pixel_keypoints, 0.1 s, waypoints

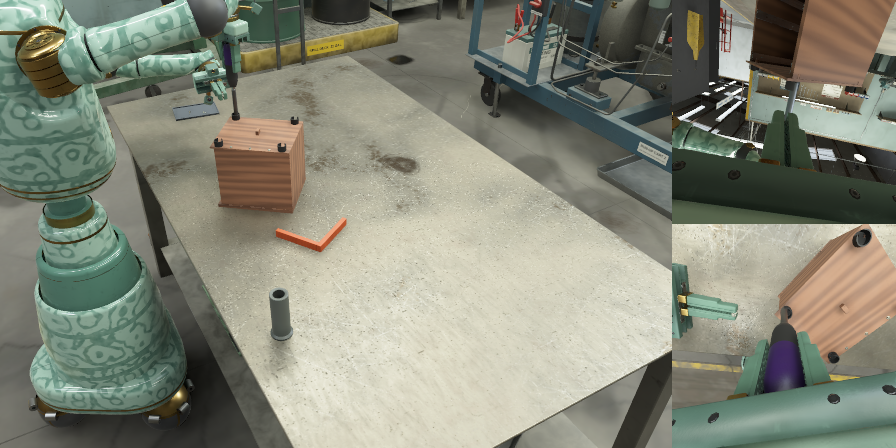R -272 -412 1601, 0 81 59, 74 39 -54, 30. L -321 -363 1734, 39 60 -70, 92 -26 29, 3. Base. Camera 1711, -1 -80 -59

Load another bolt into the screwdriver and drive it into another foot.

R390197502393264497399266507 L377280497392304496381308494 B500500500
